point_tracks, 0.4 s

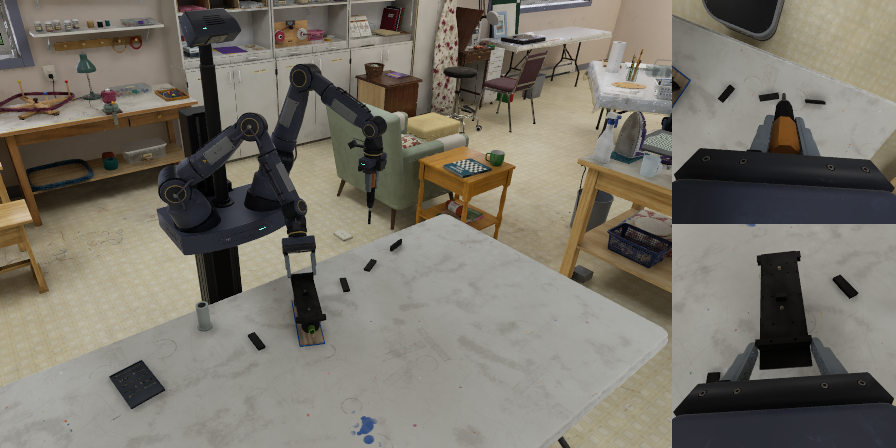R -115 164 1672, 13 96 -24, -98 9 -17, 74. L 129 -136 1813, -1 87 50, 63 -38 67, 28. Base. Camera 1081, 1 -87 -50
0: (296.8, 237.1, 1.701)
1: (314.5, 270.3, 1.680)
2: (286.9, 273.2, 1.664)
10: (372.0, 154.8, 1.753)
11: (374.2, 183.4, 1.829)
12: (366.5, 187.8, 1.797)
base: (0.000, 0.000, 0.000)

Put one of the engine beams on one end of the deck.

0: (296.8, 237.2, 1.701)
1: (316.4, 270.1, 1.680)
2: (284.9, 273.5, 1.662)
10: (372.0, 154.6, 1.752)
11: (372.0, 184.5, 1.819)
12: (368.8, 186.3, 1.806)
